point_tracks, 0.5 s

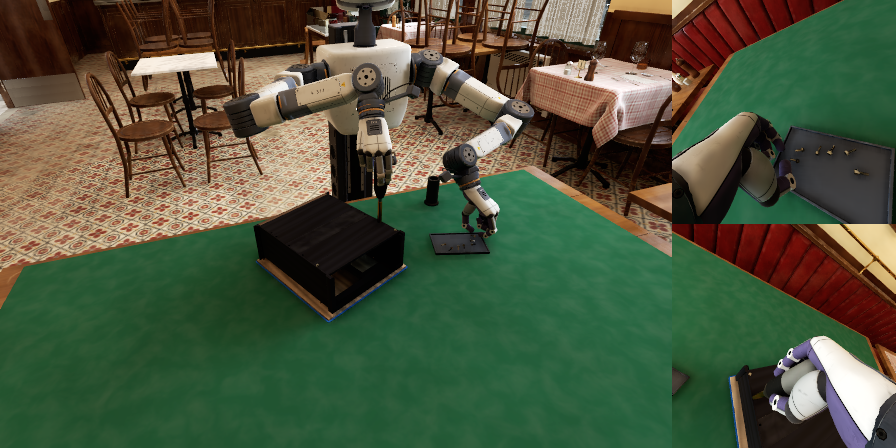R 112 -113 943, 10 82 57, 1 57 -82, 25, tips 14 23 124, 24 61 126, 7 65 125, -10 43 56, -22 42 51. L 397 32 1119, -7 89 45, -71 -36 60, 4, tips 17 -33 106, 18 -62 108, 6 -43 73, -10 -40 66, -21 -39 59. Base. Camera 1441, -4 -83 -55
0: (379.8, 128.2, 0.875)
1: (380.8, 171.6, 0.961)
2: (382.7, 180.4, 0.924)
3: (0.014, 0.023, 0.124)
4: (0.024, 0.061, 0.126)
5: (0.007, 0.065, 0.125)
6: (-0.010, 0.043, 0.056)
7: (-0.022, 0.042, 0.051)
10: (484.7, 195.5, 1.066)
11: (470.6, 232.8, 1.127)
12: (478.5, 236.0, 1.112)
13: (0.017, -0.033, 0.106)
14: (0.018, -0.062, 0.108)
15: (0.006, -0.043, 0.073)
16: (-0.010, -0.040, 0.066)
17: (-0.021, -0.039, 0.059)
base: (0.000, 0.000, 0.000)

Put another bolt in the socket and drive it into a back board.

0: (379.8, 126.2, 0.872)
1: (381.0, 171.3, 0.952)
2: (382.3, 177.1, 0.928)
3: (0.019, 0.050, 0.115)
4: (0.022, 0.051, 0.123)
5: (0.006, 0.049, 0.118)
10: (484.7, 195.6, 1.065)
11: (470.6, 232.9, 1.127)
12: (478.5, 236.1, 1.112)
14: (0.018, -0.061, 0.108)
15: (0.006, -0.043, 0.074)
16: (-0.010, -0.040, 0.065)
17: (-0.021, -0.040, 0.059)
